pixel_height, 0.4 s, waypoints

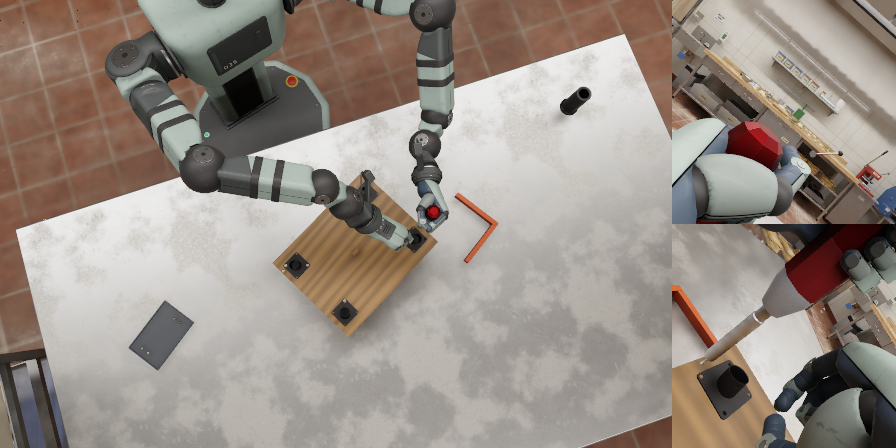R 132 1230 160, 14 99 -8, 87 -16 -47, 0, tips 15 31 91, 16 48 92, 6 37 62, -8 33 55. L 164 1110 154, -59 -10 -80, -80 8 59, 0, tips 30 -55 85, 16 -29 60, 5 -28 60, -7 -25 56. Base. Camera 1418, 0 99 15, 100 0 0

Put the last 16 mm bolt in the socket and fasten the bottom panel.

R394236189t500500500m500500500r500500500 L416232304500500500500t499495497i501491485m500490490r499490488 B500500500
